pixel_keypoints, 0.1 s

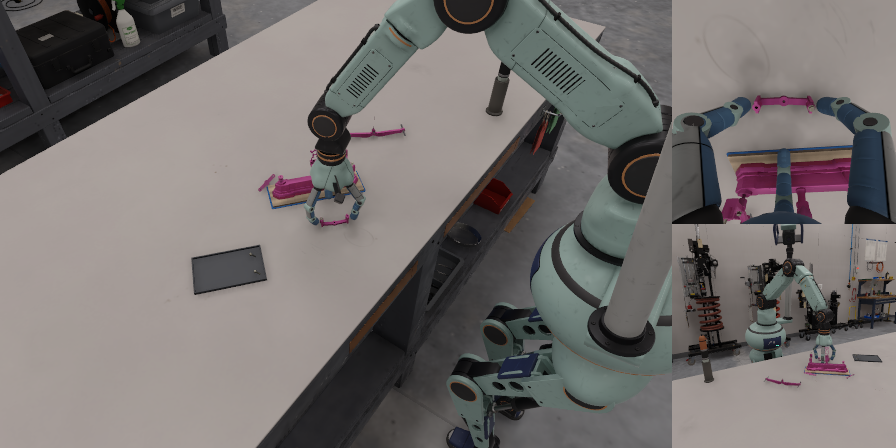R -8 -34 1150, 1 69 72, -94 -24 24, 84, tips 0 -50 147, 43 25 147, -43 25 147. Base. Camera 836, -1 -69 -73

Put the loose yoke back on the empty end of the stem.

R495418502518486501474469502t500500500i499500500m500500500
